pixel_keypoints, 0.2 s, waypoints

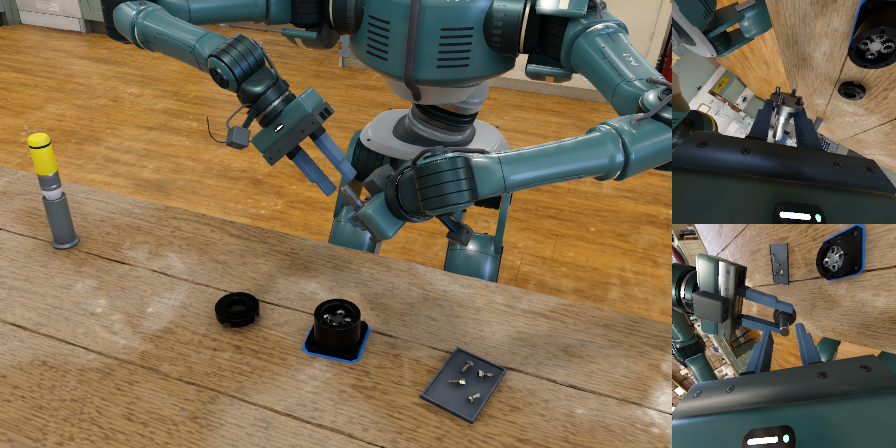R 2 -63 902, 65 74 17, -66 45 60, 32. L 41 -19 908, -39 12 91, -66 66 -36, 30. Base. Camera 676, 1 -84 -55

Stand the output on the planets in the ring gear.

R451346502520430503494456503 L569458500518491502537464498 B500500500
